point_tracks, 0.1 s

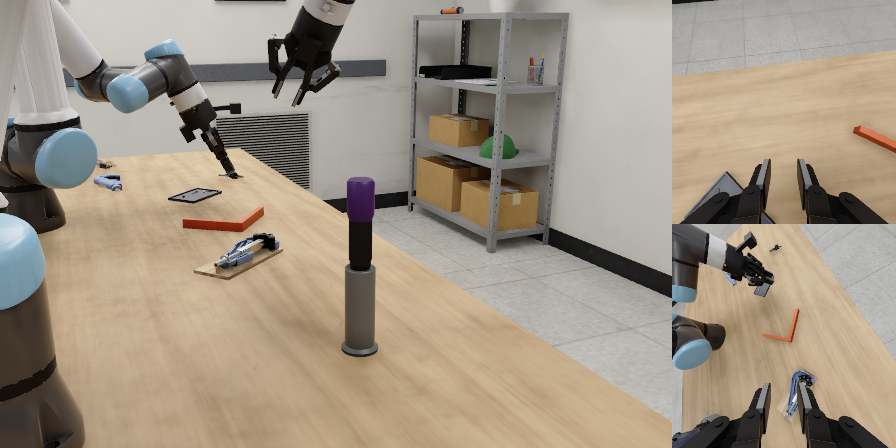R -81 -235 1158, -41 70 59, 90 40 15, 28. L -258 -145 1553, 44 83 36, 24 27 -93, 28. Camera 1163, 0 -96 -29
0: (315.7, 28.1, 1.087)
1: (276.2, 82.2, 1.154)
2: (301.4, 94.0, 1.161)
10: (198.5, 115.6, 1.510)
11: (225.5, 162.9, 1.531)
12: (223.8, 159.1, 1.575)

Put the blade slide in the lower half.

0: (315.2, 30.8, 1.096)
1: (275.3, 82.6, 1.165)
2: (299.9, 95.0, 1.172)
10: (199.4, 112.8, 1.556)
11: (224.5, 159.4, 1.576)
12: (222.9, 155.6, 1.621)
